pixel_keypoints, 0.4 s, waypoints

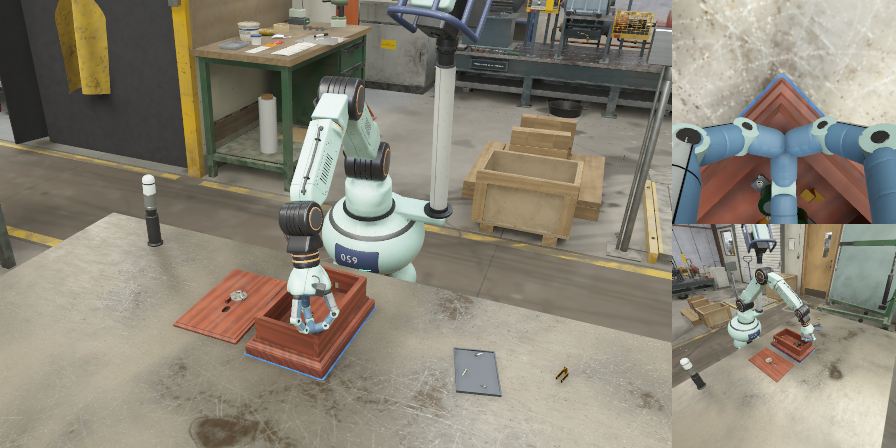R -48 236 1321, 10 98 15, -98 7 21, 0, tips 0 -8 132, 7 4 133, -7 4 133. Base. Camera 907, 2 -89 -45

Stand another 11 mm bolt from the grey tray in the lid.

R471574496481652496475653495t500506496i493496495m508496494 B500500500
